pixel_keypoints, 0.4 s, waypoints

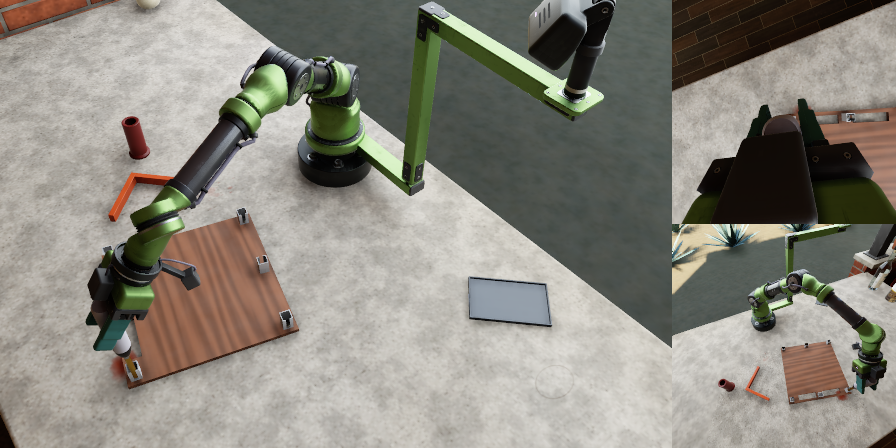R -353 160 947, -51 75 42, -46 -65 60, 39. Camera 970, 0 -68 -74

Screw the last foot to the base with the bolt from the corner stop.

R297575504271678507264641500
